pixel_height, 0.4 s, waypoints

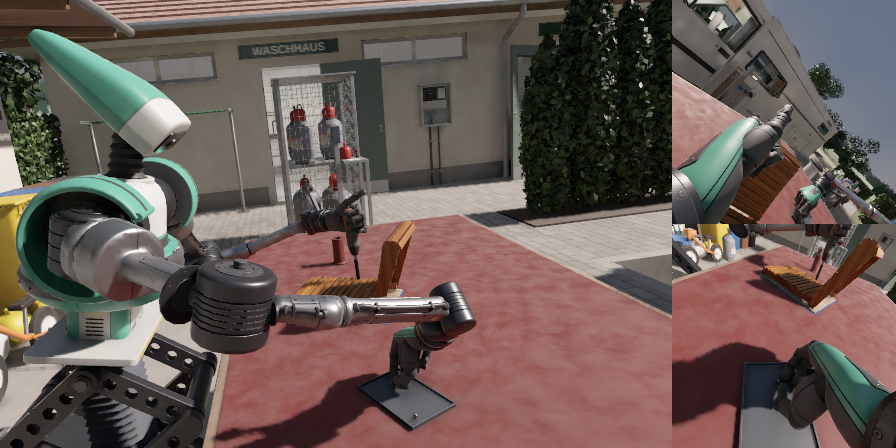R 65 475 744, -31 95 -2, -8 0 100, 0, tips 18 36 106, 19 58 108, 6 44 74, -10 40 66, -21 39 59. L 21 255 1154, 13 -3 -99, -98 17 -13, 0, tips 65 -95 79, 22 -34 69, 5 -39 74, -11 -35 73, -28 -42 74. Base. Camera 481, -2 22 97, 100 9 0

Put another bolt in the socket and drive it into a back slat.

R395382005t500501500i500499500m500500500r500500499l500500500 L353218224500500500501t499499500i500498496m500499495r500499496l500500498 B500500500
